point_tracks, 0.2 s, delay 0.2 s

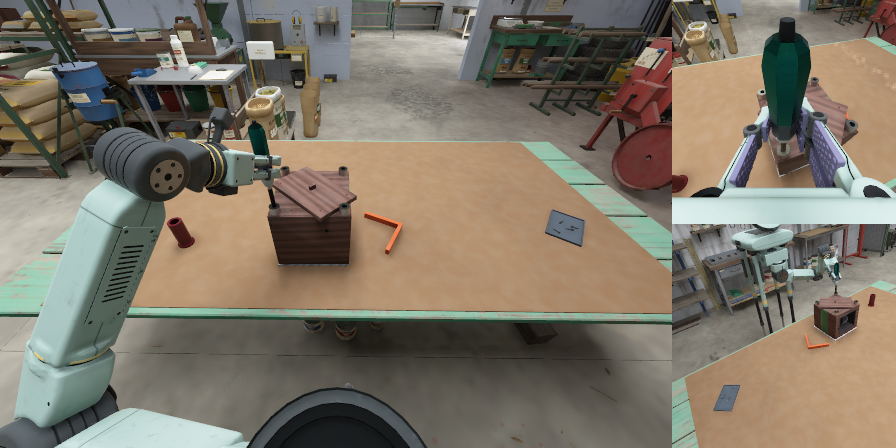R -146 -121 523, 31 -21 93, 94 23 -26, 28. Base. Head 0 43. Camera 581, 0 -73 -68
0: (222.2, 164.4, 0.412)
1: (254.2, 162.6, 0.529)
2: (274.5, 166.5, 0.516)
base: (0.000, 0.000, 0.000)
head: (0.005, 0.751)

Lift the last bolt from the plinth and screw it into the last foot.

0: (223.6, 166.2, 0.416)
1: (260.9, 165.7, 0.530)
2: (269.2, 167.3, 0.524)
